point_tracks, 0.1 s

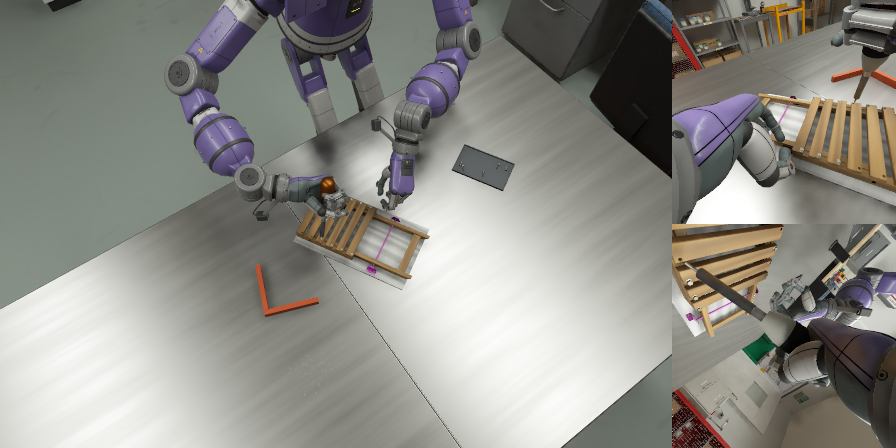R 23 -22 1032, 74 57 -36, 66 -50 56, 0, tips 35 63 103, 20 37 70, 6 35 69, -9 32 63. L 114 -63 1195, -38 50 77, -23 -86 45, 3, tips 18 -34 107, 18 -61 107, 6 -43 74, -10 -40 66. Base. Camera 1100, -3 -45 -89
0: (306.4, 183.5, 1.075)
1: (342.5, 215.0, 1.026)
2: (348.4, 210.6, 1.037)
3: (0.035, 0.063, 0.103)
4: (0.020, 0.037, 0.070)
5: (0.006, 0.035, 0.069)
6: (-0.009, 0.032, 0.063)
10: (403.2, 170.8, 1.102)
11: (378.5, 194.7, 1.201)
12: (381.0, 202.3, 1.190)
13: (0.018, -0.034, 0.107)
14: (0.018, -0.061, 0.107)
15: (0.006, -0.043, 0.074)
16: (-0.010, -0.040, 0.066)
base: (0.000, 0.000, 0.000)

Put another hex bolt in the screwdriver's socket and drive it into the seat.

0: (307.0, 184.6, 1.076)
1: (343.2, 216.4, 1.028)
2: (349.0, 211.9, 1.039)
3: (0.035, 0.066, 0.101)
4: (0.021, 0.046, 0.055)
5: (0.006, 0.045, 0.056)
6: (-0.010, 0.044, 0.054)
10: (403.2, 170.7, 1.102)
11: (378.5, 194.5, 1.201)
12: (381.0, 202.3, 1.190)
13: (0.018, -0.033, 0.106)
14: (0.019, -0.061, 0.107)
